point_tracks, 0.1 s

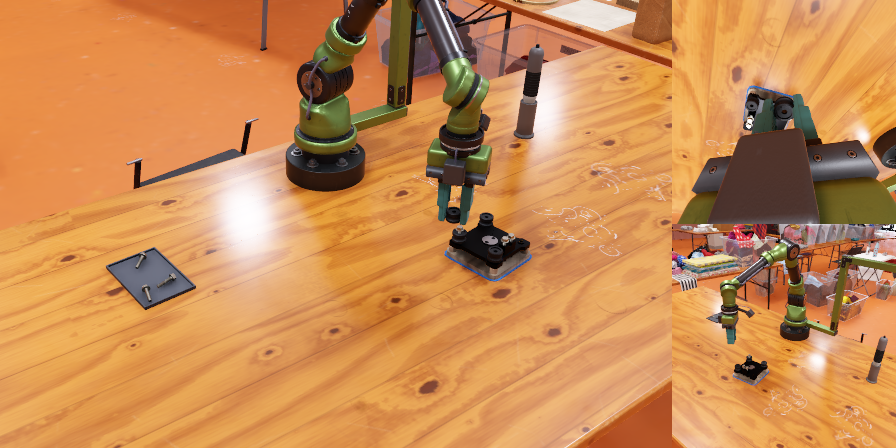R 196 -18 1294, 0 84 55, -95 -18 27, 25. Camera 815, 1 -84 -54
0: (459.2, 147.7, 1.228)
1: (466.5, 214.3, 1.288)
2: (439.7, 209.6, 1.300)

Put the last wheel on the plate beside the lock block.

0: (487.2, 148.8, 1.248)
1: (485.6, 213.3, 1.310)
2: (473.9, 210.8, 1.317)
